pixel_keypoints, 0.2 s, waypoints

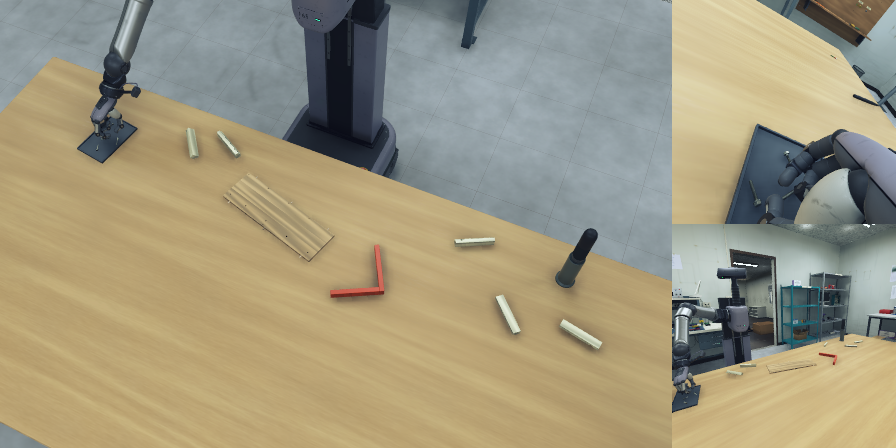R -628 -251 1970, 19 71 68, -79 52 -32, 4, tips 15 27 90, 15 52 92, 5 37 62, -9 34 55. Base. Camera 1552, -1 -53 -85

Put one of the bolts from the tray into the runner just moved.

R262319500285367501274375500t500498500i500501500m500500500r500500501 B500500500
